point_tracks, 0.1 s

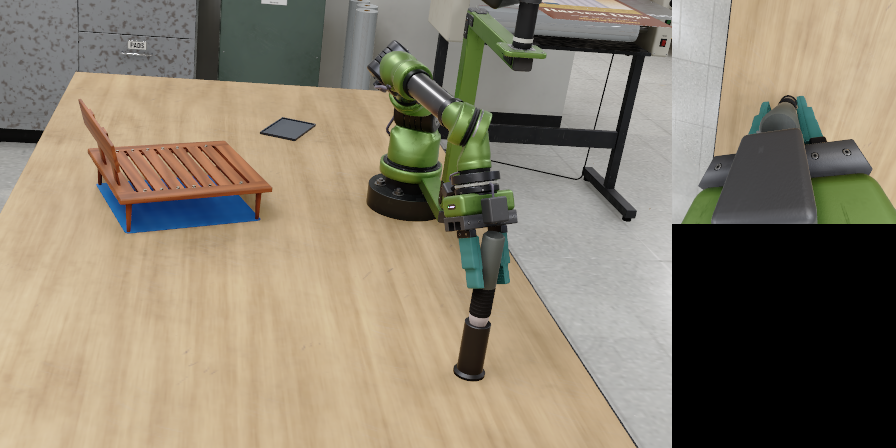R 218 78 1336, 12 99 0, -87 11 -48, 36. Camera 748, 10 -91 -40
0: (476.8, 194.1, 1.335)
1: (502.2, 274.3, 1.349)
2: (471.2, 279.6, 1.322)

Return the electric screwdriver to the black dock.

0: (477.3, 194.9, 1.335)
1: (500.2, 275.5, 1.347)
2: (474.4, 280.0, 1.324)
